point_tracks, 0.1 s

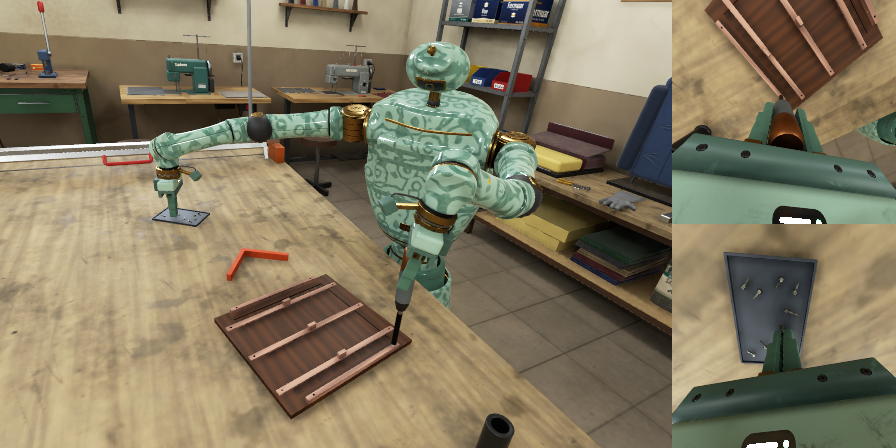R -514 -37 1257, -8 89 45, 12 46 -88, 2. L 128 99 739, -29 83 47, 23 -42 88, 30. Base. Camera 598, 8 -89 -45
0: (168.7, 175.5, 1.203)
1: (173.6, 209.8, 1.267)
2: (171.9, 212.7, 1.248)
10: (429.8, 222.7, 0.682)
11: (405.0, 269.3, 0.761)
12: (403.1, 284.0, 0.717)
base: (0.000, 0.000, 0.000)

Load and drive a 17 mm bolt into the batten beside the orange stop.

0: (171.7, 172.6, 1.183)
1: (177.1, 208.2, 1.243)
2: (175.4, 210.8, 1.226)
10: (429.1, 224.4, 0.684)
11: (404.1, 275.0, 0.750)
12: (403.2, 280.9, 0.732)
